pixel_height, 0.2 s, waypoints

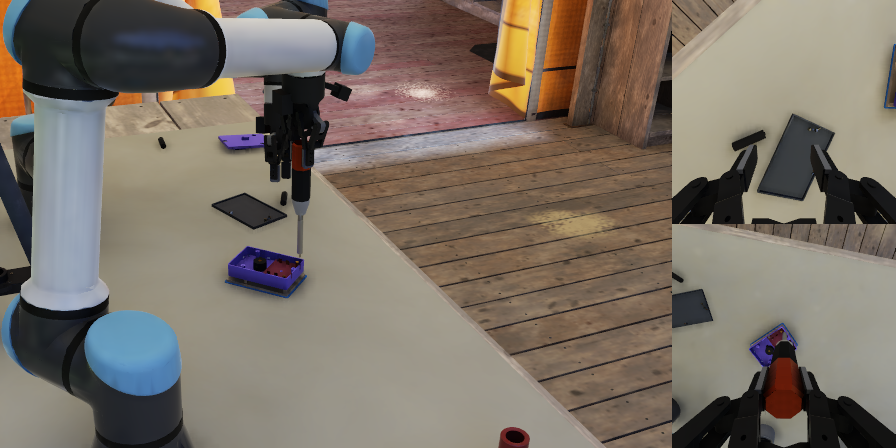R -36 606 1475, 0 100 1, 56 1 -83, 32. L -89 787 1795, 3 96 -29, -33 -26 -91, 59. Camera 876, 2 45 89, 100 -4 0

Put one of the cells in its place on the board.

R301149272500500500490 L282169085513487503500
